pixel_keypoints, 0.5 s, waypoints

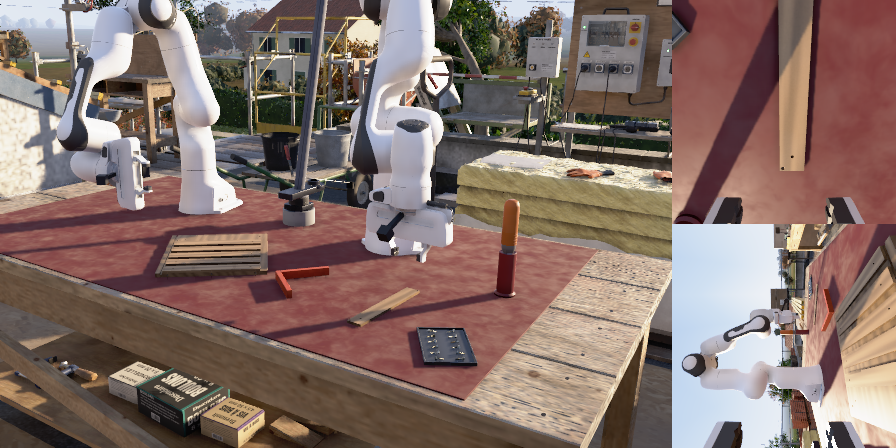R -515 -129 1828, 83 16 -53, -1 96 28, 55. L 157 63 1477, -1 96 27, -80 -17 58, 55. Camera 1341, 1 -96 -28

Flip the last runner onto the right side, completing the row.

R282420500310407500312448500 L565476494550550493577561495
